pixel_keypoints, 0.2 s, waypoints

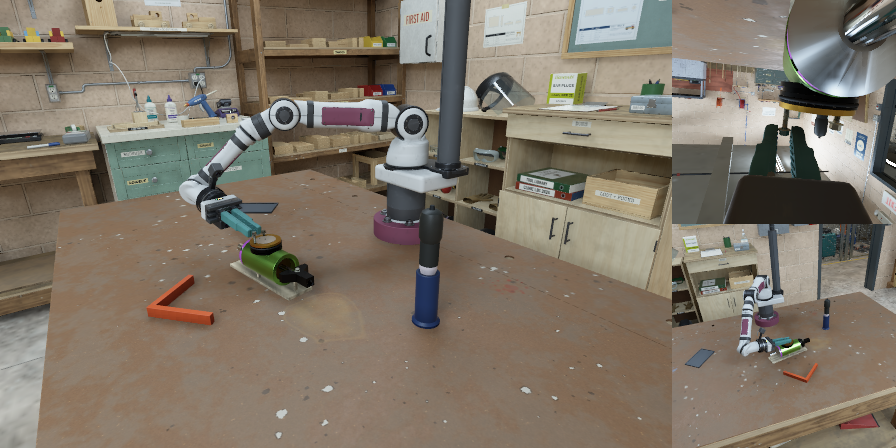R -173 13 827, 69 39 -61, 72 -26 64, 11. Camera 408, -3 -94 -35

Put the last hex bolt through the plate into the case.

R385478501411512505420508497
